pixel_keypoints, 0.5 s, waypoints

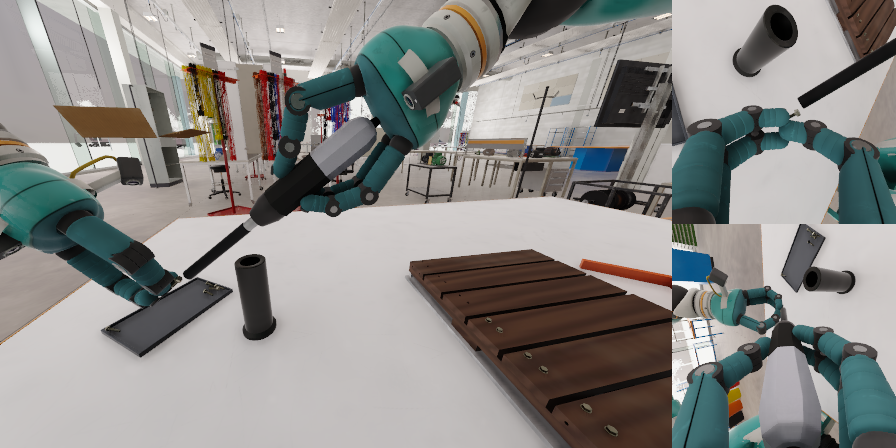R -32 -40 205, -78 60 18, 61 66 44, 18, tips 0 -18 144, 12 16 146, -12 18 146. L -168 70 225, 64 70 31, 66 -30 -69, 0, tips 0 4 129, 12 -4 130, -12 -3 130. Base. Head -4 20. Camera 259, 0 -94 -34

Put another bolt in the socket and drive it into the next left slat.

R575282475458416500476444468t500526487i500477489m500477490 L208473499334600499331603499t500494496i500505497m500503498 B500500500 E501500
